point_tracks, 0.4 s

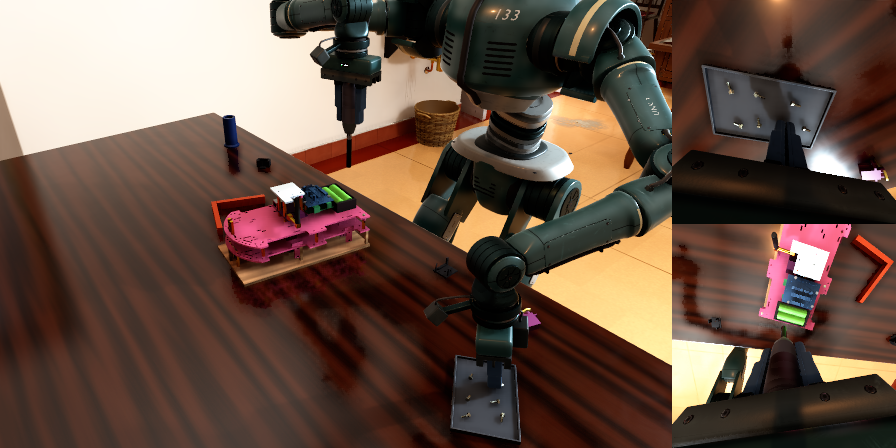R 29 -220 1067, 0 86 51, -85 -27 45, 31. L 243 235 805, 14 87 47, 28 -49 82, 2. Base. Camera 634, 0 -86 -51
0: (350.0, 54.2, 1.006)
1: (360.2, 117.0, 1.055)
2: (338.3, 112.6, 1.078)
10: (494.1, 314.9, 0.748)
11: (493.9, 371.4, 0.814)
12: (493.4, 381.8, 0.796)
base: (0.000, 0.000, 0.000)

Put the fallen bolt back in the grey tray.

0: (350.1, 53.8, 1.006)
1: (353.5, 115.2, 1.062)
2: (344.9, 113.5, 1.071)
10: (494.2, 314.9, 0.748)
11: (494.0, 369.6, 0.817)
12: (493.3, 383.8, 0.793)
